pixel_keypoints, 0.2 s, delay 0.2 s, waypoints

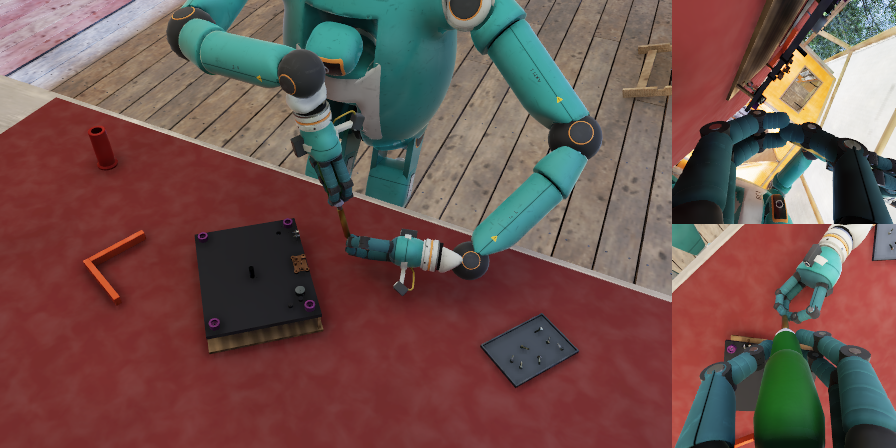R -5 -59 1058, 20 72 66, 45 53 -72, 19, tips 0 -18 145, 12 20 146, -12 15 146. L 19 36 1141, -98 -14 14, -11 -16 -98, 0, tips 0 4 129, 12 -3 130, -12 -4 130. Base. Camera 918, 1 -71 -70

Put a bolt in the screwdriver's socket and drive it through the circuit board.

R490366494497444492503454502t500523489i500478491m500485494 L571540500t500495496i500503498m500505497 B500500500
